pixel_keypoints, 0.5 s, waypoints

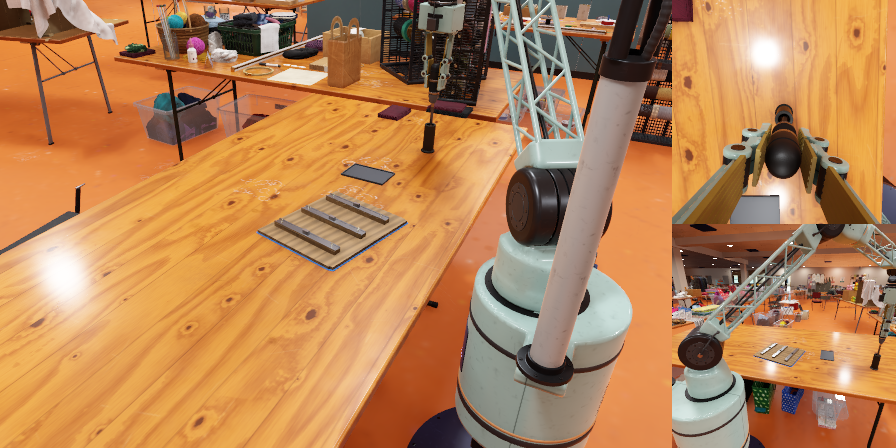R 329 -475 1783, -1 86 51, 78 32 -53, 35. Base. Camera 728, 1 -87 -50

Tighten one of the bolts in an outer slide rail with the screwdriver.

R602212489596268484601269495 B500499500
